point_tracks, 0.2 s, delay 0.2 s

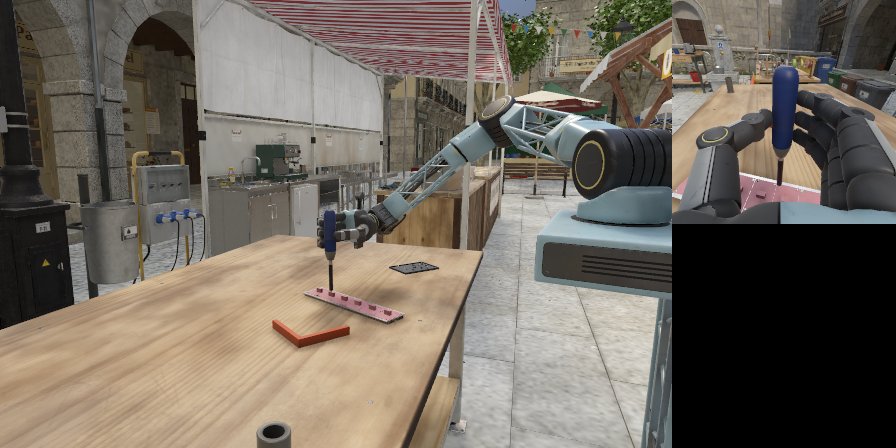R -11 27 1212, -57 15 -81, -82 -9 56, 25, tips 0 -26 175, 30 23 178, 0 23 178, -30 23 178. Base. Camera 1177, 0 -99 -16
0: (354.7, 226.2, 1.309)
1: (337.9, 234.0, 1.199)
2: (324.2, 232.3, 1.224)
3: (0.000, -0.026, 0.175)
4: (0.030, 0.023, 0.178)
5: (0.000, 0.023, 0.178)
6: (-0.030, 0.023, 0.178)
base: (0.000, 0.000, 0.000)

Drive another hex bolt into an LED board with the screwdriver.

0: (354.1, 228.8, 1.306)
1: (334.5, 236.4, 1.201)
2: (325.4, 235.1, 1.218)
3: (0.000, -0.001, 0.164)
4: (0.030, 0.009, 0.173)
5: (0.000, 0.009, 0.173)
6: (-0.030, 0.008, 0.172)
